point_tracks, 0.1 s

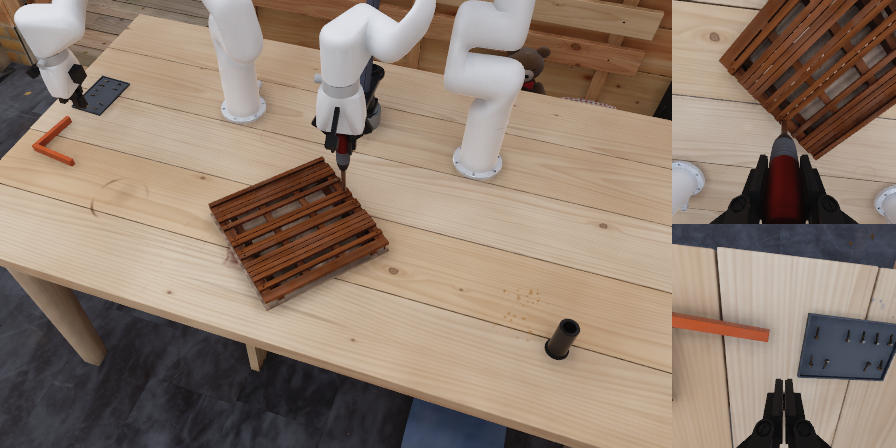R -689 -333 1606, 5 54 84, 26 -82 51, 2. L 14 -180 1317, 3 63 78, -98 -15 16, 32. Camera 1122, -1 -62 -78
0: (57.8, 64.4, 1.505)
1: (75.4, 101.6, 1.600)
2: (79.3, 95.8, 1.611)
10: (340.3, 97.5, 1.224)
11: (330.0, 139.3, 1.321)
12: (353.1, 142.3, 1.313)

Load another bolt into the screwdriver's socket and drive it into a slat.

0: (54.6, 72.3, 1.474)
1: (79.1, 108.8, 1.569)
2: (82.2, 103.1, 1.579)
10: (341.0, 98.9, 1.227)
11: (337.6, 141.4, 1.322)
12: (346.4, 142.6, 1.319)
